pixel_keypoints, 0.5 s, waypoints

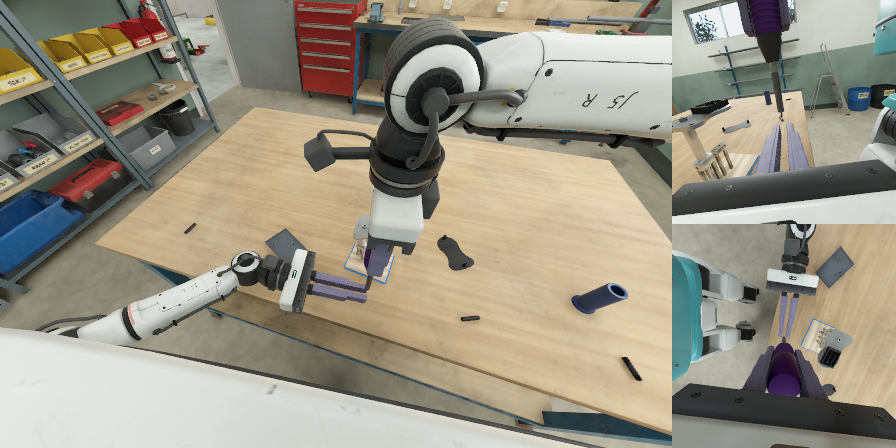R 66 54 368, 0 62 78, 18 -77 61, 37. L 56 154 497, 98 21 0, -17 77 -61, 11. Base. Head 10 51. Camera 583, 0 -62 -78

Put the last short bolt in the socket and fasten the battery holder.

R567384460549491501549477441 L472584500523612500525592500 B500500500 E500500
